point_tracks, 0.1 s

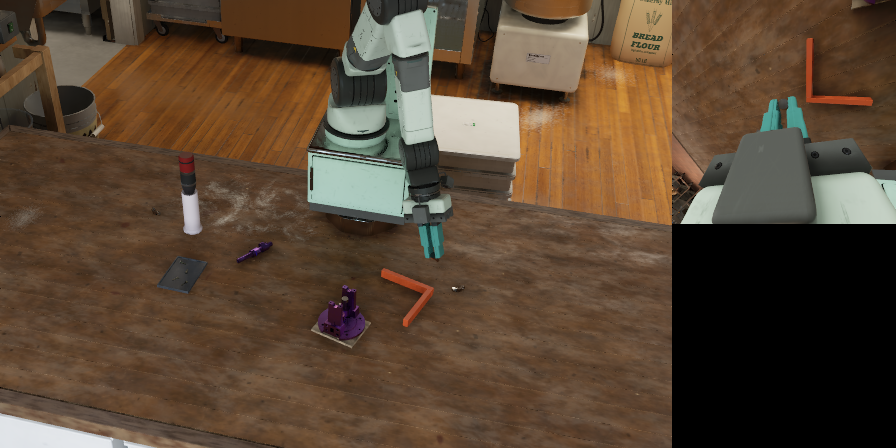R 213 59 1742, 18 95 27, -86 2 51, 13. Camera 1228, 3 -80 -59
0: (425.0, 197.3, 1.710)
1: (440.1, 250.0, 1.734)
2: (426.1, 250.0, 1.751)

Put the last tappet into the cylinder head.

0: (407.6, 202.1, 1.703)
1: (414.2, 257.5, 1.718)
2: (405.5, 257.0, 1.728)
